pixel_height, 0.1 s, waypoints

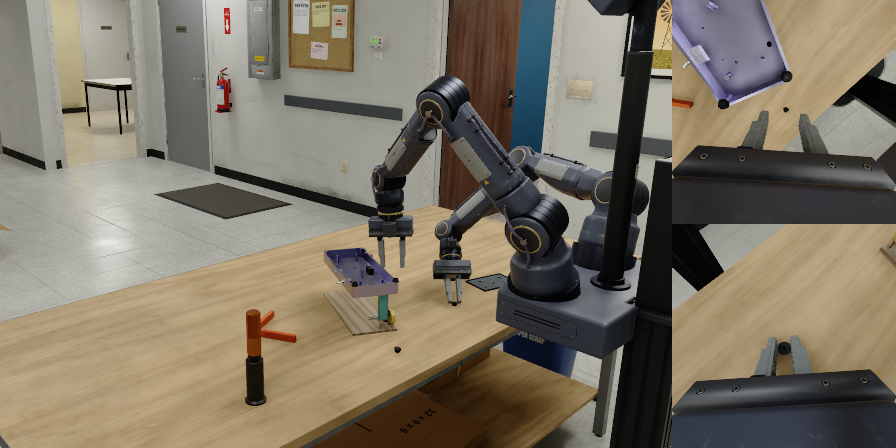R 361 772 1843, 0 71 -71, -100 0 0, 17. L 152 583 1632, 7 99 -9, 98 -8 -19, 40. Base. Camera 793, 0 28 96, 100 -1 0

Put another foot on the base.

R453298021500500500497 L392262209499500500500 B500499500
